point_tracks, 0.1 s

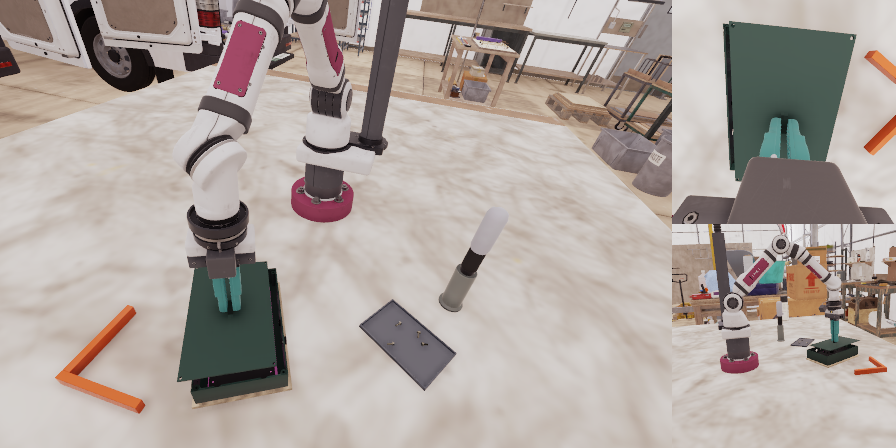R -162 120 473, -13 78 61, -96 4 -26, 7. Camera 1258, 10 -78 -62
0: (221.5, 242.8, 0.400)
1: (238.1, 300.3, 0.477)
2: (219.5, 302.3, 0.470)

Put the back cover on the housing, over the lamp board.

0: (231.6, 247.7, 0.409)
1: (244.4, 303.7, 0.485)
2: (230.9, 305.2, 0.479)
